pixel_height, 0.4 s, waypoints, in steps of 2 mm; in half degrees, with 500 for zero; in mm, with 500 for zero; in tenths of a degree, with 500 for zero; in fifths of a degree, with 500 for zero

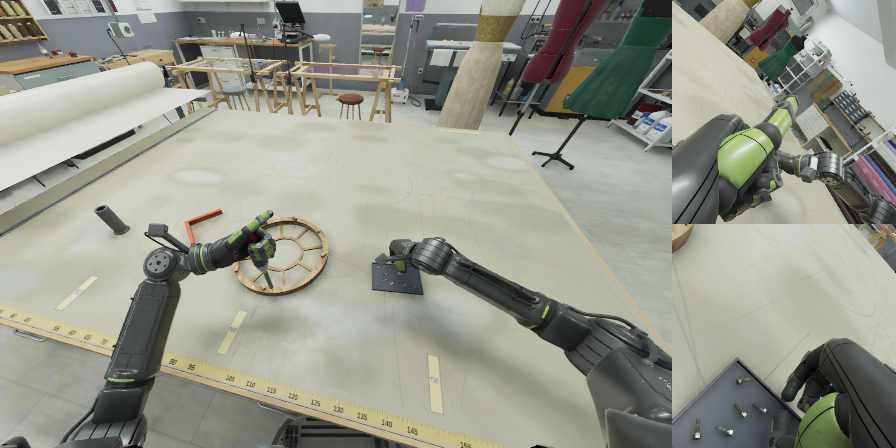R 179 580 393, -1 100 2, -9 -2 100, 2, tips 18 34 106, 18 59 108, 7 43 74, -10 40 66, -21 39 59. L -118 366 284, 93 2 -38, -38 5 -92, 0, tips 65 -95 79, 22 -33 66, 5 -32 67, -11 -31 67, -29 -45 75. Base. Head 0 45. Camera 1365, 0 71 70, 100 0 0

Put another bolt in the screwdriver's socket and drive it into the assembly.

R393265393500500500499t500500500i500501500m500500500r500500500l500500500 L277253495500500501500t499499500i500497495m500496494r499497495l500500499 B500500500
